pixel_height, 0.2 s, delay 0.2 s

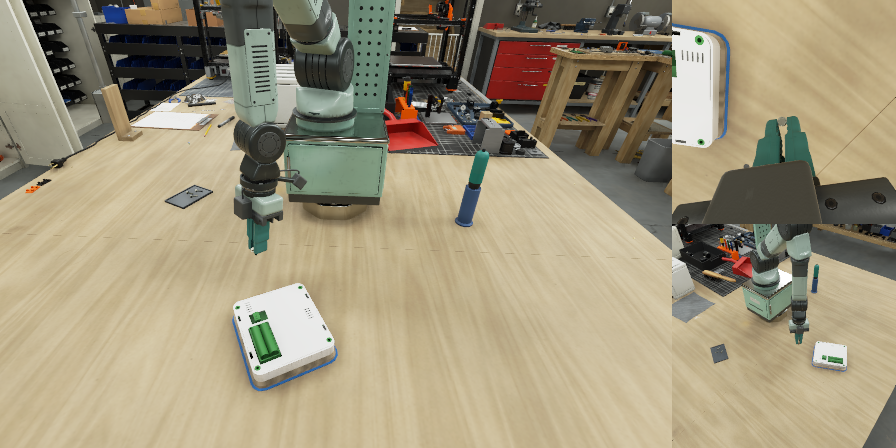R -153 448 569, -10 99 -10, -71 0 70, 8. Camera 534, 1 57 82, 100 -2 0

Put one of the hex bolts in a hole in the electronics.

R294261083479507521498
